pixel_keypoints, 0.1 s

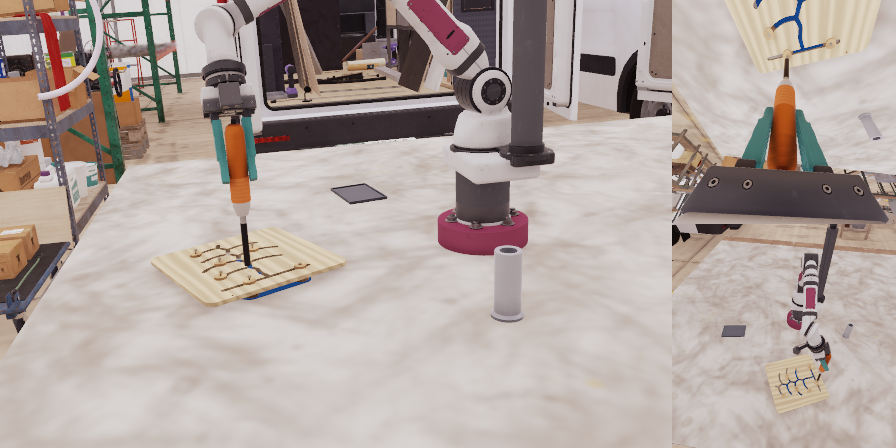R -150 -77 1026, 16 98 -10, 96 -13 23, 31. Camera 443, -6 -95 -31

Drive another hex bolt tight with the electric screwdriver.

R392314500396426504409425497
